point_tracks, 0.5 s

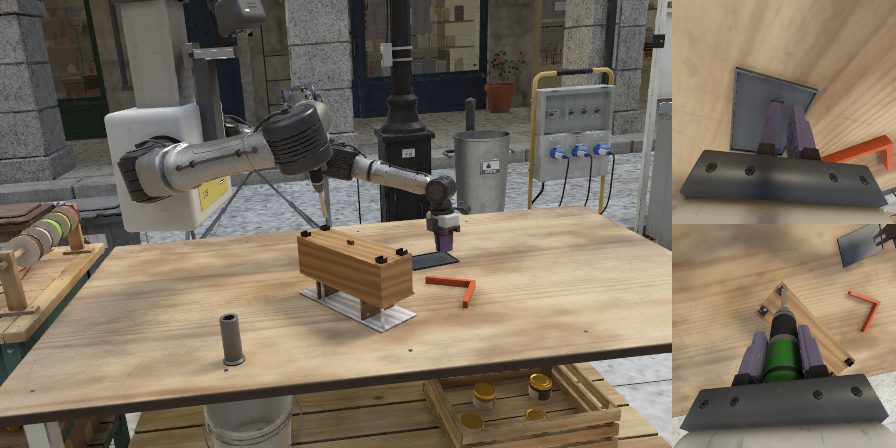R -54 -145 1372, 16 76 64, 98 -21 1, 33. L 320 67 1657, 10 97 24, 42 18 -89, 12. Base. Camera 629, -6 -95 -30
0: (303.7, 120.9, 1.296)
1: (302.4, 165.9, 1.372)
2: (323.7, 161.3, 1.373)
10: (441.0, 206.3, 1.628)
11: (446.4, 246.9, 1.643)
12: (440.1, 244.6, 1.671)
base: (0.000, 0.000, 0.000)

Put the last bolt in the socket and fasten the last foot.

0: (303.6, 120.6, 1.296)
1: (308.9, 164.2, 1.372)
2: (317.1, 162.5, 1.372)
10: (443.5, 205.5, 1.623)
11: (444.6, 246.7, 1.639)
12: (444.0, 243.4, 1.669)
